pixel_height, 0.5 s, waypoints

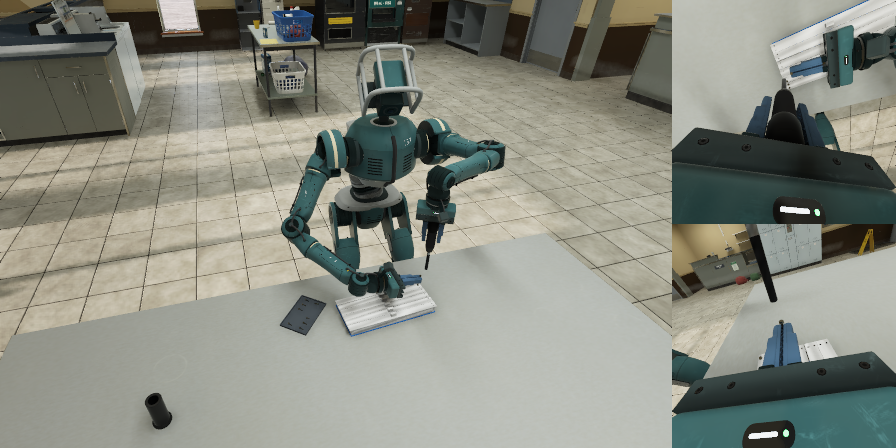R 270 903 981, 95 15 28, 28 1 -96, 2. L 297 739 993, 0 100 0, -97 0 24, 35. Base. Camera 999, 0 57 82, 100 0 0

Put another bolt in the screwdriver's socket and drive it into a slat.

R419278096500500499498 L428236261500500500465 B500500500
